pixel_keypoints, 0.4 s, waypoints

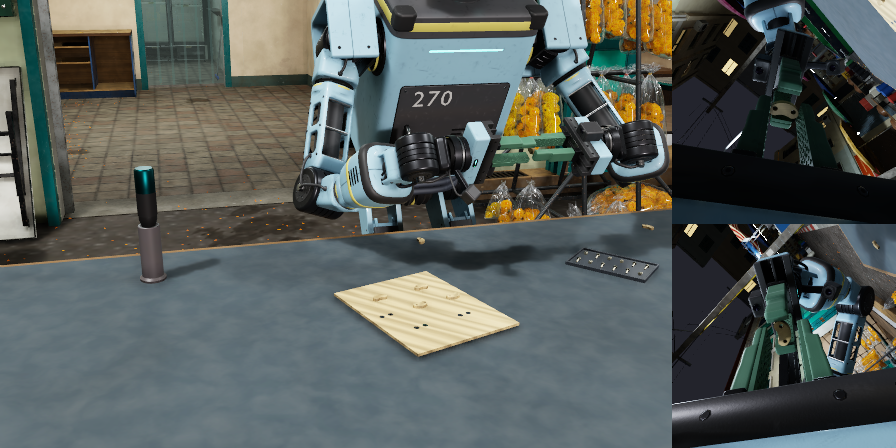R 342 -134 1265, 97 -9 24, -13 66 74, 26. L 364 -138 1269, -97 8 -23, 21 74 -63, 26. Base. Camera 513, 0 -95 -32

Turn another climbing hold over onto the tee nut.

R627394502690375503683401500 L756382501702398502693376499 B500500500
